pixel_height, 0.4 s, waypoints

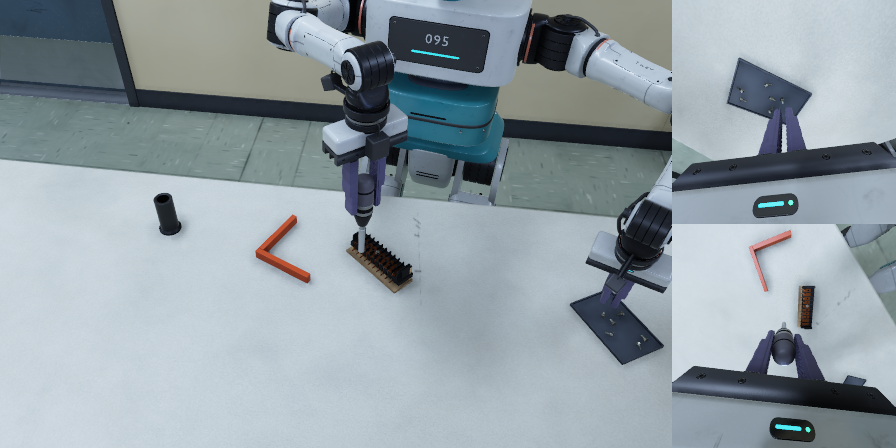R 46 714 778, 0 100 0, 86 0 51, 35. L 515 909 724, 14 97 22, -85 0 52, 8. Base. Camera 961, 0 70 71, 100 0 0

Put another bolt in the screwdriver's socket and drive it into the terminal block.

R362200248500500500490 L605306018500501500501
